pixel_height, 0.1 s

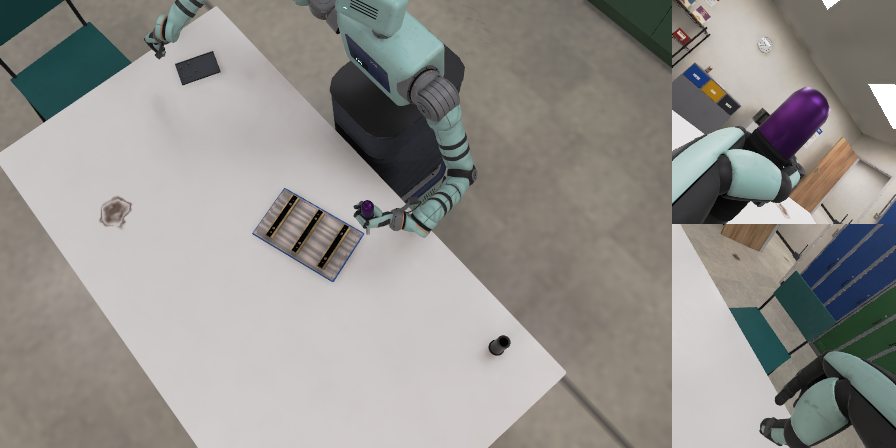R -699 1787 1306, 0 100 0, -85 0 53, 9, tips 13 24 104, 13 54 105, 5 37 62. L -22 1622 654, -75 -13 65, 63 13 76, 0, tips 30 -51 88, 17 -29 67, 5 -26 64. Base. Camera 1909, -4 94 34, 100 5 0

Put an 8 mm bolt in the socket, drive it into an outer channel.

R158051121500500500499t500500500i500500500m500500500 L353202288499500499500t498489494i500493476m501491476 B500442500
